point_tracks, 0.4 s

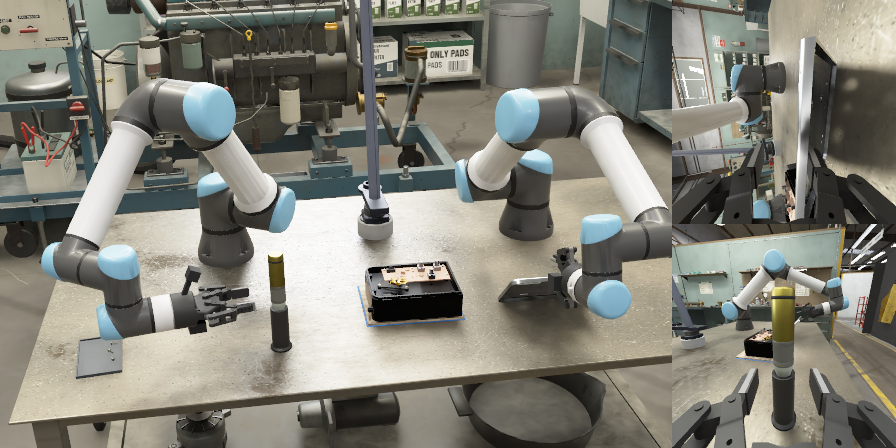R -199 162 1804, 95 -14 27, 30 40 -86, 56. L 496 105 1890, -9 -14 98, 5 99 15, 44. Camera 1045, -3 -90 -43
0: (184.9, 308.6, 1.772)
1: (237.6, 290.6, 1.837)
2: (245.1, 307.8, 1.771)
10: (577.9, 281.5, 1.772)
11: (557.8, 284.1, 1.895)
12: (557.5, 255.9, 1.885)

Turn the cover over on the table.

0: (184.9, 308.6, 1.772)
1: (237.7, 290.6, 1.837)
2: (245.1, 307.8, 1.771)
10: (579.4, 288.6, 1.766)
11: (561.7, 307.4, 1.879)
12: (558.4, 278.7, 1.889)
